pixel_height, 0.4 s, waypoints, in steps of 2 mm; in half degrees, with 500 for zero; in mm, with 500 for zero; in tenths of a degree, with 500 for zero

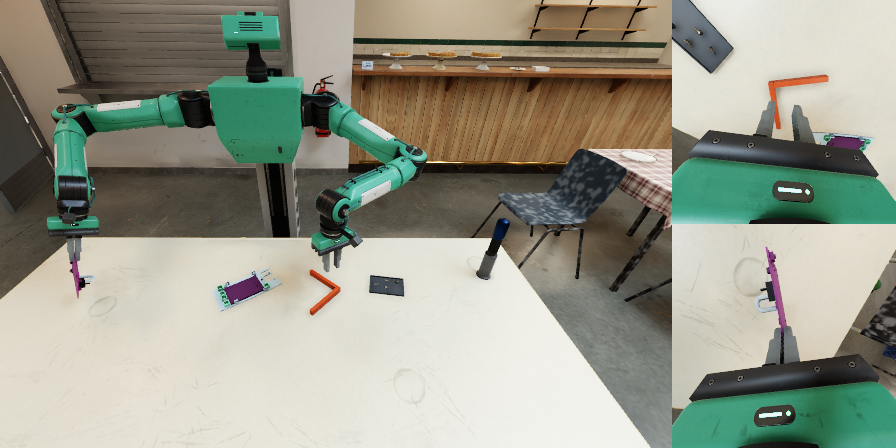R -780 611 706, -15 92 -37, -72 -35 -60, 2. L -5 619 688, -1 100 -1, -84 -1 -54, 25. Base. Camera 1510, 1 56 83, 100 -1 0

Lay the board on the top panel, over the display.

R102247461527502479498 L310248466494491515560 B500500500
